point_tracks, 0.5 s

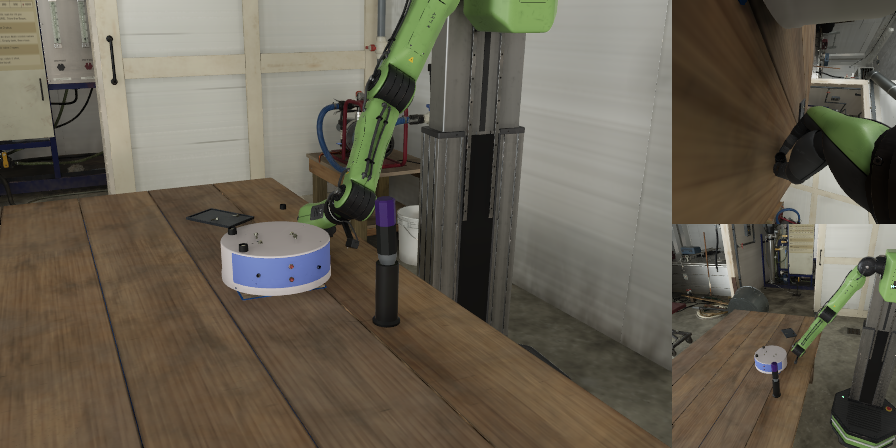R -37 24 1540, 14 32 94, -98 -5 17, 5, tips 15 33 124, 16 62 125, 6 45 66, -10 42 59. Base. Camera 508, -1 -95 -31
0: (310.0, 216.4, 1.427)
1: (324.5, 233.7, 1.537)
2: (314.1, 233.1, 1.542)
3: (0.015, 0.033, 0.124)
4: (0.016, 0.062, 0.125)
5: (0.006, 0.045, 0.066)
6: (-0.010, 0.042, 0.059)
base: (0.000, 0.000, 0.000)

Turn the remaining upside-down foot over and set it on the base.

0: (299.4, 206.2, 1.435)
1: (307.1, 226.6, 1.546)
2: (298.7, 225.8, 1.547)
3: (0.015, 0.037, 0.123)
4: (0.016, 0.057, 0.124)
